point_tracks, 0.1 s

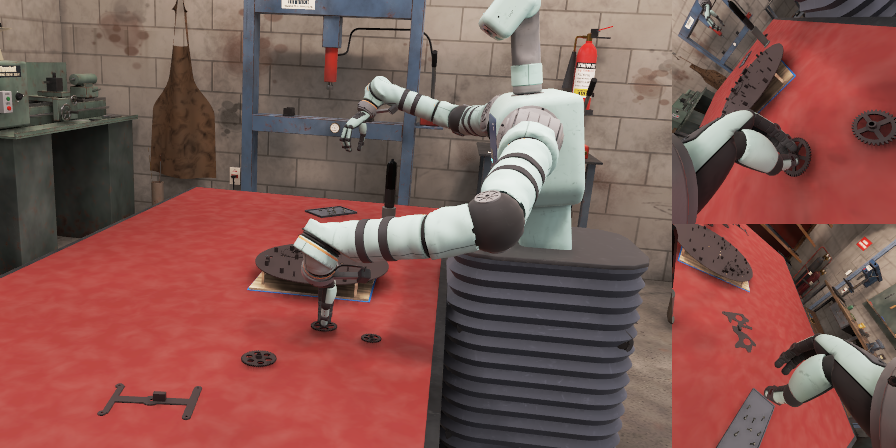R 56 -239 2029, -5 97 25, -82 10 -57, 27, tips 13 20 105, 20 59 106, 5 59 105. L -22 181 1223, -6 97 25, 0 25 -97, 1, tips 13 -31 104, 20 -45 105, 6 -45 105. Base. Camera 501, 5 -97 -25
0: (355.2, 108.0, 1.999)
1: (358.9, 146.4, 2.042)
2: (346.9, 146.9, 2.016)
3: (0.013, 0.020, 0.105)
4: (0.020, 0.059, 0.106)
5: (0.005, 0.059, 0.105)
10: (326.6, 258.0, 1.193)
11: (323.1, 320.9, 1.212)
12: (323.3, 316.5, 1.233)
13: (0.013, -0.031, 0.104)
14: (0.020, -0.045, 0.105)
15: (0.006, -0.045, 0.105)
base: (0.000, 0.000, 0.000)

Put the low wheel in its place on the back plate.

0: (355.2, 108.0, 1.999)
1: (358.9, 146.4, 2.043)
2: (346.9, 146.9, 2.016)
10: (327.0, 253.6, 1.190)
11: (323.6, 316.6, 1.210)
12: (323.8, 312.5, 1.230)
13: (0.013, -0.032, 0.104)
14: (0.020, -0.044, 0.105)
15: (0.006, -0.044, 0.105)
